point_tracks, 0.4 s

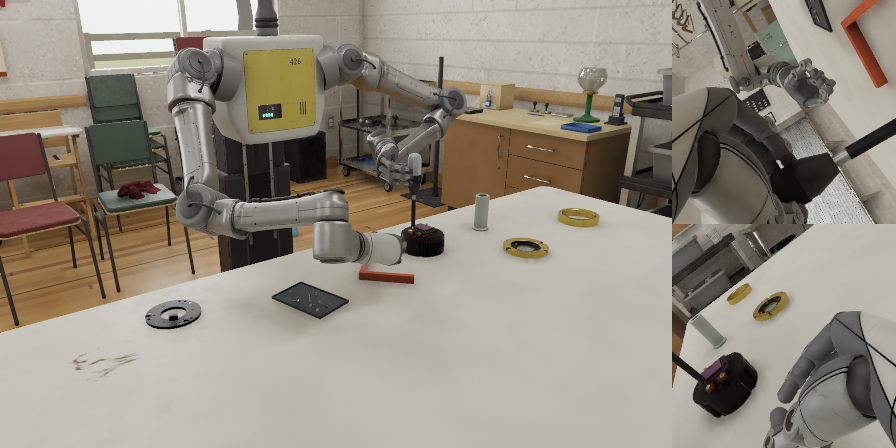R 109 50 1268, 3 9 100, 99 11 -4, 0, tips 18 39 123, 19 62 124, 7 47 80, -11 43 72. L 199 -121 1419, 70 35 -63, 72 -28 64, 27, tips 15 -28 134, 25 -71 135, 7 -71 135, -11 -71 131. Base. Camera 583, -2 -94 -35
0: (385.2, 242.0, 1.148)
1: (377.9, 244.1, 1.268)
2: (386.5, 245.1, 1.268)
3: (0.018, 0.039, 0.123)
4: (0.019, 0.062, 0.124)
5: (0.007, 0.047, 0.080)
6: (-0.011, 0.043, 0.072)
10: (377.3, 163.7, 1.494)
11: (417.3, 174.5, 1.434)
12: (406.0, 178.5, 1.404)
13: (0.015, -0.028, 0.134)
14: (0.025, -0.071, 0.135)
15: (0.007, -0.071, 0.135)
16: (-0.011, -0.071, 0.131)
base: (0.000, 0.000, 0.000)

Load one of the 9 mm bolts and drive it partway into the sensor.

0: (385.1, 241.9, 1.148)
1: (377.8, 244.1, 1.268)
2: (386.6, 245.1, 1.268)
3: (0.018, 0.040, 0.123)
4: (0.019, 0.061, 0.124)
6: (-0.011, 0.043, 0.071)
10: (377.1, 165.9, 1.497)
11: (415.3, 177.4, 1.432)
12: (407.5, 180.2, 1.411)
13: (0.011, -0.059, 0.123)
14: (0.023, -0.054, 0.130)
15: (0.007, -0.064, 0.133)
16: (-0.011, -0.067, 0.130)
